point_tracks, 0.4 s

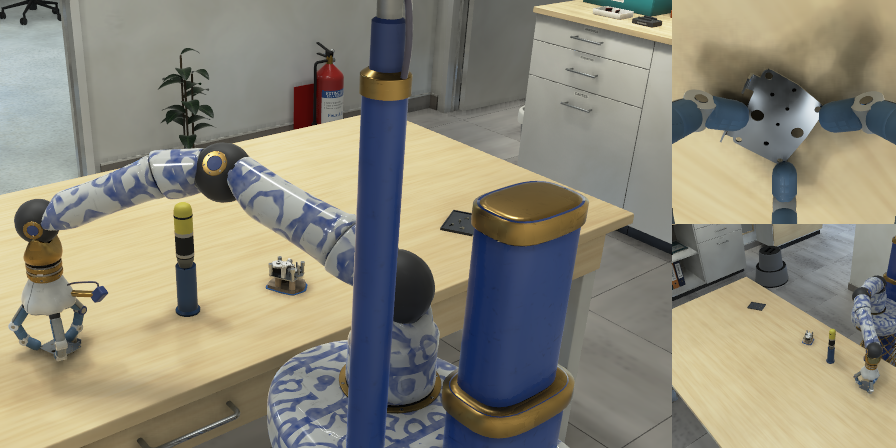R -500 221 1527, -3 90 44, -51 36 -78, 50, tips 0 -33 135, 28 17 134, -28 17 135. Base. Camera 884, 3 -90 -43
0: (46.4, 288.8, 1.474)
1: (69.1, 338.0, 1.554)
2: (39.1, 356.6, 1.500)
3: (0.000, -0.033, 0.135)
4: (0.028, 0.017, 0.134)
5: (-0.028, 0.017, 0.135)
base: (0.000, 0.000, 0.000)

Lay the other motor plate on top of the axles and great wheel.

0: (46.5, 287.3, 1.473)
1: (66.1, 338.5, 1.547)
2: (42.5, 353.1, 1.505)
3: (0.000, -0.031, 0.134)
4: (0.026, 0.015, 0.134)
5: (-0.026, 0.015, 0.134)
